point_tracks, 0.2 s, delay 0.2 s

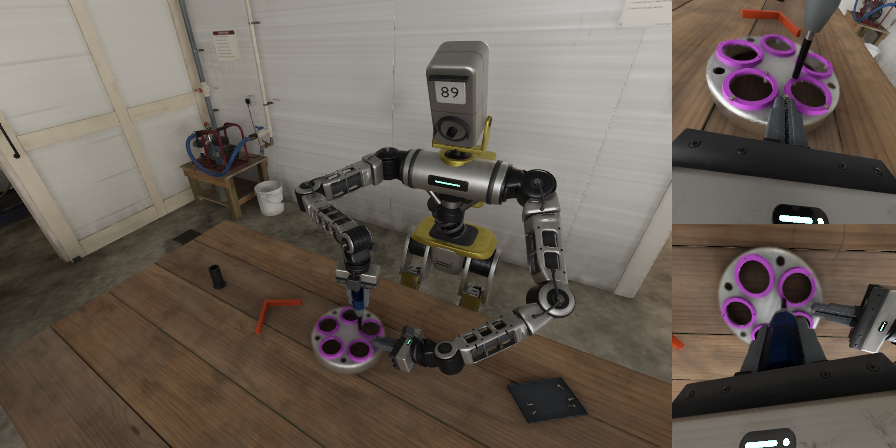R 64 214 936, 6 84 54, 94 13 -31, 34. L 122 338 955, -73 5 68, 58 -47 66, 2. Base. Camera 854, -7 -84 -54
0: (356.5, 266.1, 0.872)
1: (348.6, 297.2, 0.945)
2: (367.0, 301.0, 0.928)
10: (415.1, 349.4, 0.874)
11: (379.5, 338.2, 0.962)
12: (375.7, 343.6, 0.948)
base: (0.000, 0.000, 0.000)

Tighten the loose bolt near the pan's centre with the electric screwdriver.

0: (356.4, 267.4, 0.874)
1: (350.4, 298.7, 0.945)
2: (365.2, 301.7, 0.932)
10: (415.0, 350.0, 0.876)
11: (379.5, 339.4, 0.965)
12: (376.0, 344.3, 0.952)
